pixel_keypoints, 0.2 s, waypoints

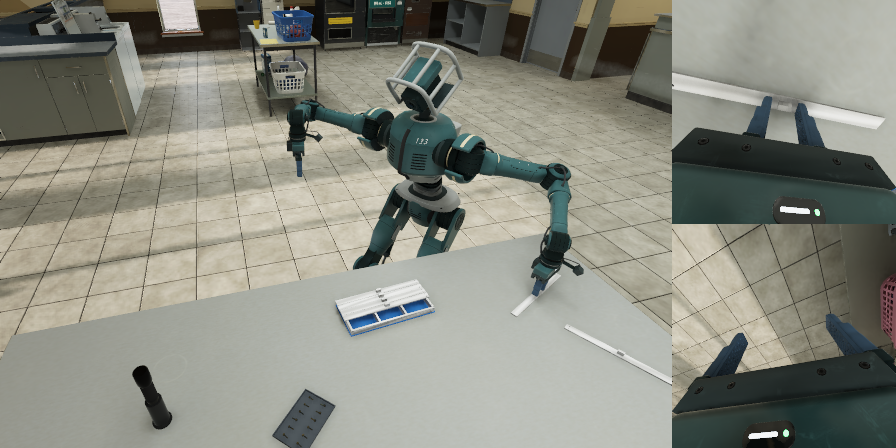R -151 -234 1633, -1 82 57, 10 57 -82, 110. L 708 229 1385, 0 82 57, -77 37 -52, 34. Base. Camera 999, 0 -82 -57

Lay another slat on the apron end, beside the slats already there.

R461373500 L711558501
